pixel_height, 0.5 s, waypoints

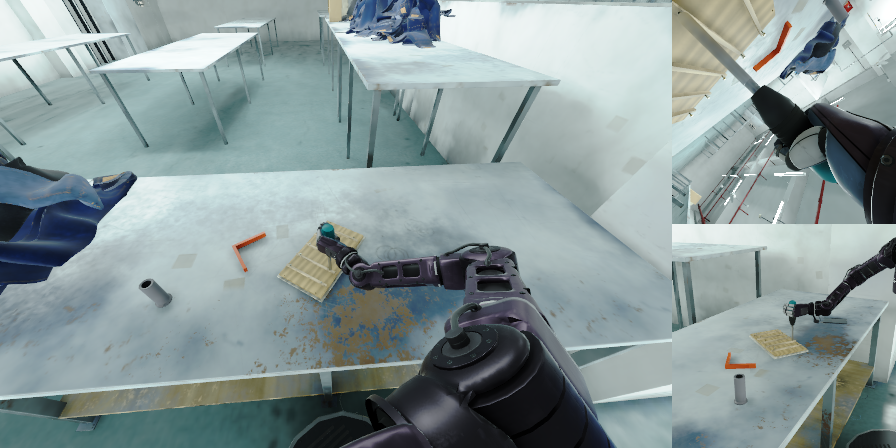R -23 514 497, 1 -2 100, -100 8 2, 0, tips 14 38 101, 17 44 103, 4 39 102, -10 43 102, -23 50 91. Base. Head -34 44. Camera 694, 0 70 71, 100 0 0

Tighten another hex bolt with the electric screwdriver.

R328230177500500500500t504518491i500483490m500499499r500501500l500498500 B500500500
